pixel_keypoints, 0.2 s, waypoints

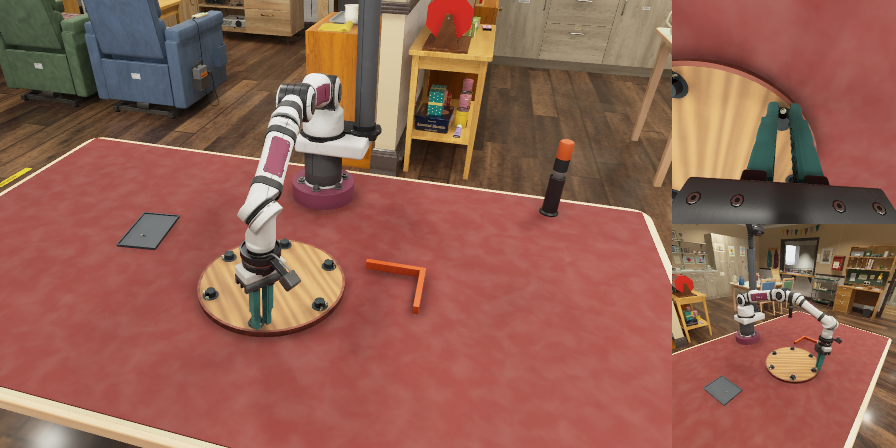R -139 179 989, -7 82 57, -79 31 -53, 12. Camera 724, 1 -84 -54

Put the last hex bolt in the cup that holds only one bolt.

R419544491427614491413624491
